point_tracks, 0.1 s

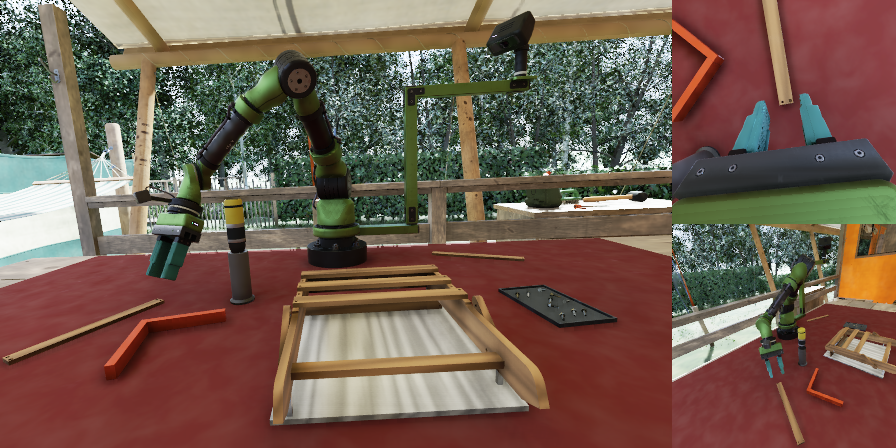R -355 98 636, -19 94 -29, -88 -3 48, 40. Camera 243, -5 -99 -16
0: (181.3, 216.5, 0.671)
1: (170.6, 272.7, 0.622)
2: (152.7, 269.6, 0.650)

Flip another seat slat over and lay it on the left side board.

0: (181.4, 217.4, 0.672)
1: (170.0, 273.4, 0.621)
2: (152.2, 270.3, 0.649)
